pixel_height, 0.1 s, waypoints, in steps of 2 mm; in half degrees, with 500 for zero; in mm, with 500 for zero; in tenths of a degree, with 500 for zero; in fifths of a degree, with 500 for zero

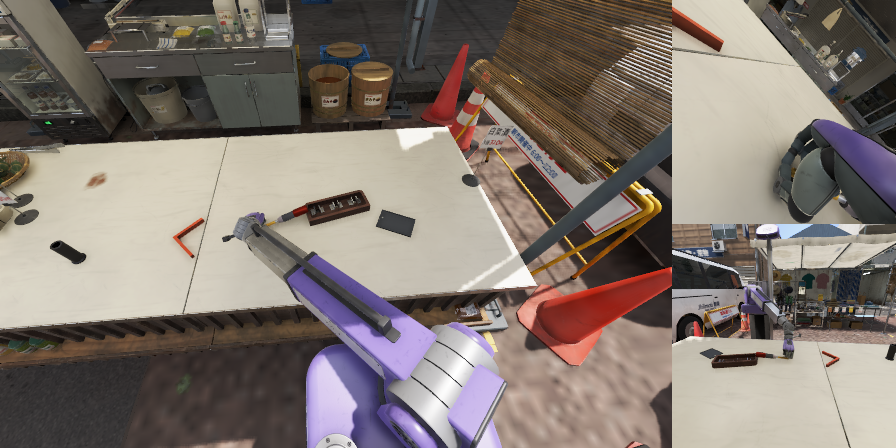R -328 897 615, 6 99 10, -26 -8 96, 0, tips 18 43 103, 20 53 102, 7 32 74, -8 29 67, -17 31 60. Base. Head -5 54. Camera 1653, 0 81 59, 100 0 0

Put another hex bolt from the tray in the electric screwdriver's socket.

R256230378500499500501t501502499i500498499m500500500r499500498l501500501 B500499500
